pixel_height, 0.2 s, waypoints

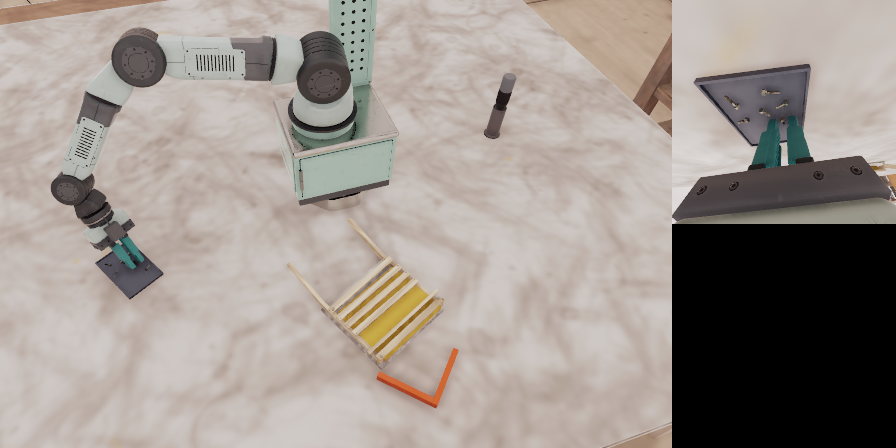R -488 990 675, 40 87 -31, 61 0 79, 14. Camera 1010, 0 78 62, 100 0 0

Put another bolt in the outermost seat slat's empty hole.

R133259020500500500495
